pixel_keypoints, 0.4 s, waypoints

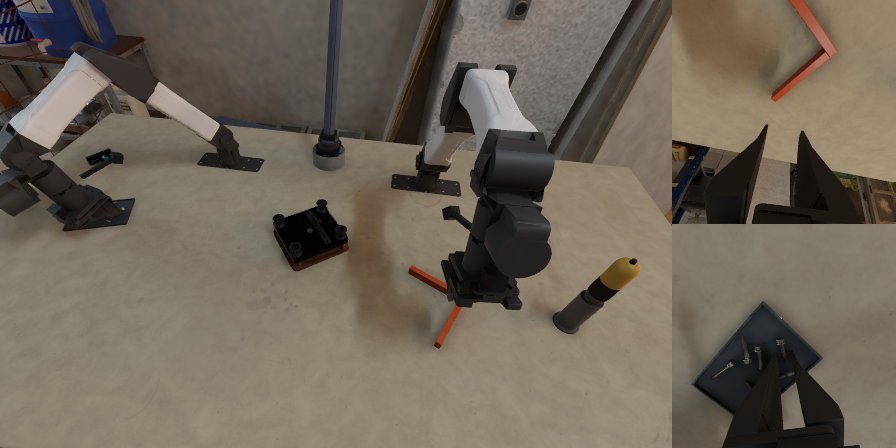R -570 -35 844, 5 56 83, 91 32 -27, 17. L 216 122 562, -2 88 48, 100 4 -4, 38. Camera 618, 1 -69 -73

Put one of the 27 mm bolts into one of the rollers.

R248435505275478504285485504
